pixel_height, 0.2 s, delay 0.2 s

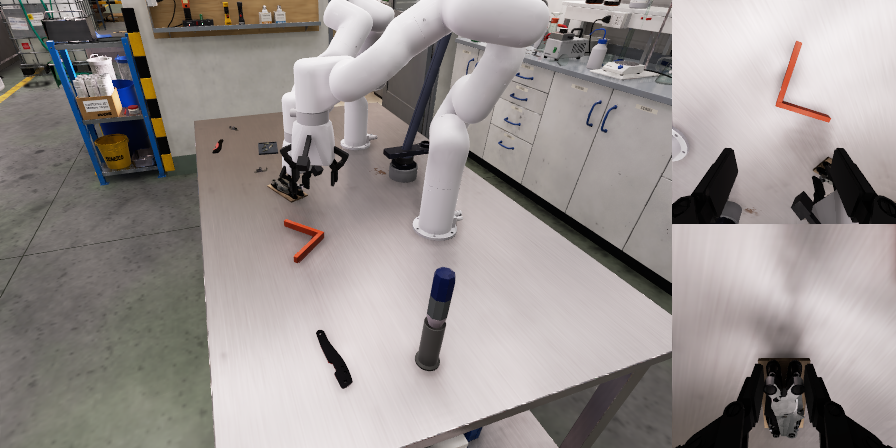R -116 585 1093, 0 100 0, -75 -1 -66, 41. L -54 454 879, 0 100 0, -98 0 21, 89. Camera 645, 0 56 83, 100 0 0

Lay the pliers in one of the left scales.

R299184055500500500490 L314177191
